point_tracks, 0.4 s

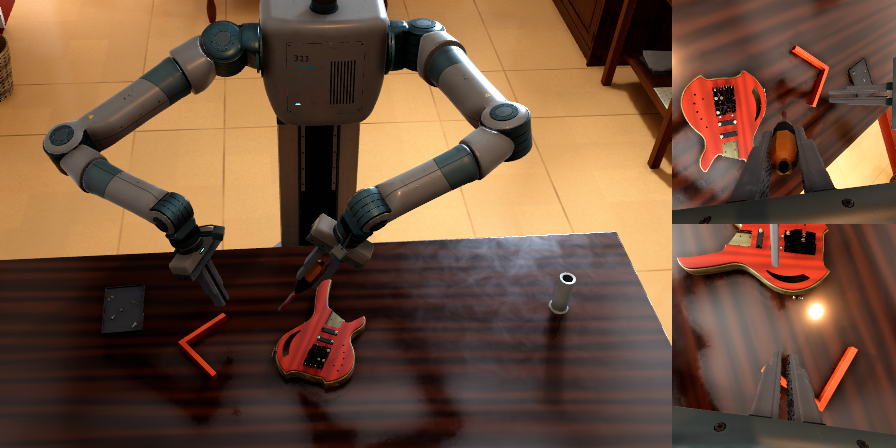R -264 170 1877, 31 75 59, -37 66 -65, 8. L -58 115 1771, -48 55 68, -84 -51 -18, 27. Base. Camera 1547, 3 -72 -69
0: (198.1, 259.6, 1.807)
1: (222.4, 293.0, 1.886)
2: (216.7, 301.8, 1.868)
10: (334.7, 246.7, 1.689)
11: (299.0, 270.8, 1.766)
12: (317.6, 281.7, 1.775)
base: (0.000, 0.000, 0.000)

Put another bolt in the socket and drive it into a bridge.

0: (155.2, 256.9, 1.836)
1: (175.9, 289.8, 1.921)
2: (167.5, 298.0, 1.905)
10: (329.3, 233.7, 1.715)
11: (316.3, 269.6, 1.801)
12: (324.9, 272.3, 1.799)
